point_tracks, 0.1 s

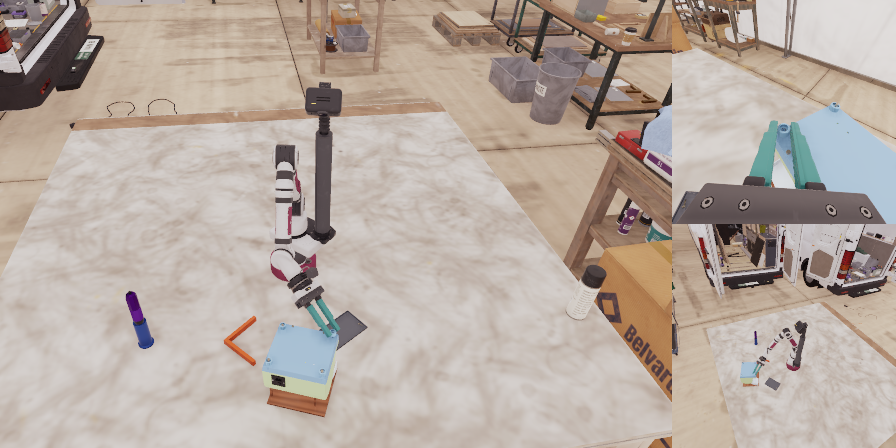R -12 289 1355, 57 81 -17, -74 41 -54, 18. Camera 1292, 3 -78 -63
0: (306.3, 292.4, 1.376)
1: (335.9, 325.3, 1.365)
2: (325.5, 332.6, 1.345)

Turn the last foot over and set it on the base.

0: (306.4, 294.3, 1.380)
1: (334.8, 327.9, 1.367)
2: (326.7, 333.5, 1.351)
